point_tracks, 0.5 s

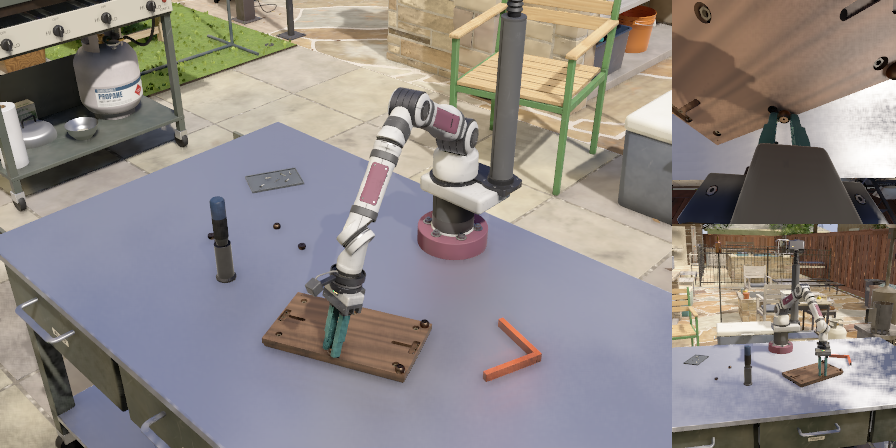R -8 244 1650, -18 90 39, 55 42 -72, 18. Camera 1114, -3 -85 -52
0: (342.4, 293.4, 1.603)
1: (325.8, 341.0, 1.664)
2: (336.4, 351.2, 1.636)

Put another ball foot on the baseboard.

0: (342.4, 294.1, 1.605)
1: (328.4, 344.0, 1.659)
2: (333.9, 349.4, 1.645)
